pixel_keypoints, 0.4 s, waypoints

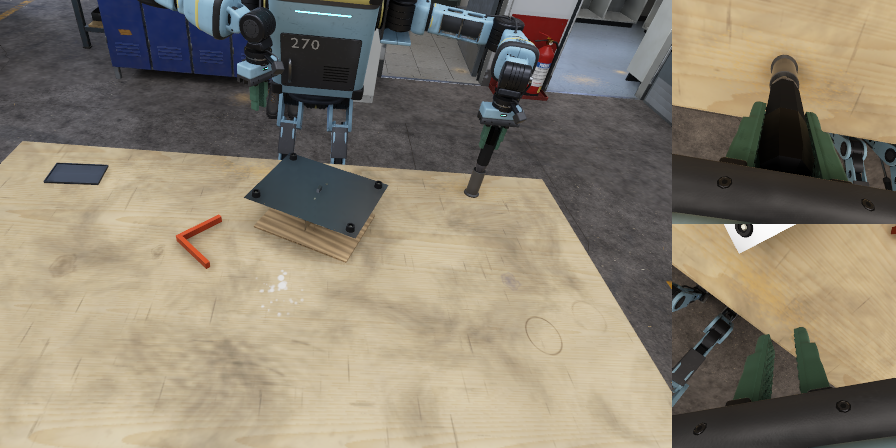R -211 -329 1242, -10 75 65, -57 50 -66, 20. L 453 -236 1339, -10 75 66, -100 -8 -5, 33. Base. Camera 837, 10 -75 -65

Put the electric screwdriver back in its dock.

R422256500 L665325501647380502654381500 B500500500
